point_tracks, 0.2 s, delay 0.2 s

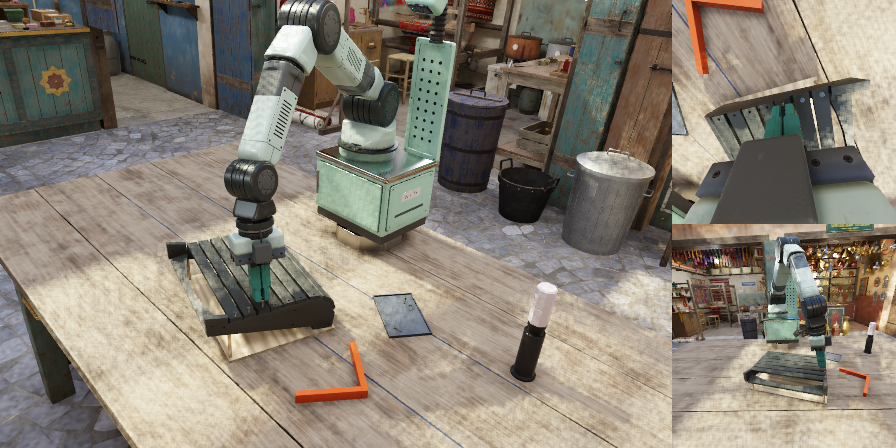R -145 133 987, 3 95 31, -91 15 -38, 6. Camera 713, 5 -88 -47
0: (254.9, 233.2, 0.950)
1: (266.3, 290.5, 0.992)
2: (253.1, 293.3, 0.982)

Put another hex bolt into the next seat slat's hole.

0: (255.0, 235.5, 0.953)
1: (266.1, 292.7, 0.994)
2: (253.5, 295.3, 0.985)
